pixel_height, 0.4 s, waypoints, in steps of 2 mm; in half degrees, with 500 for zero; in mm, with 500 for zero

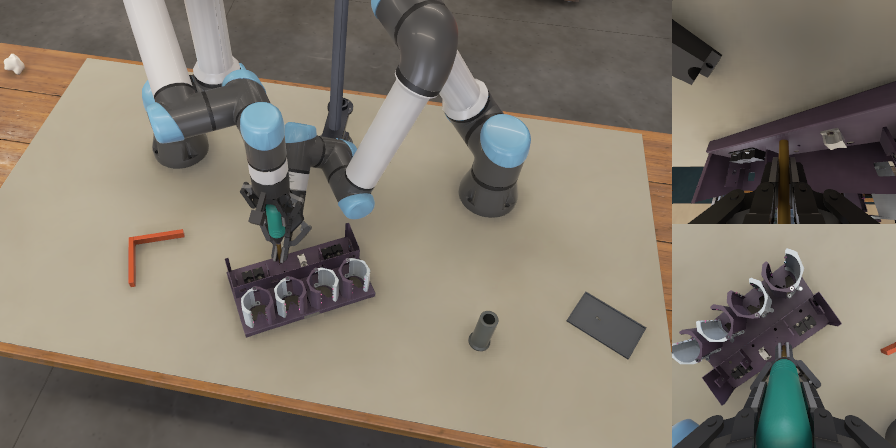R -125 1046 783, 1 100 3, -96 0 28, 36. L -125 1194 788, -16 67 -72, 98 0 -22, 9. Camera 2011, 0 81 59, 100 0 0

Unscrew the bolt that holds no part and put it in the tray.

R274214483500500500491 L280251408501500500496
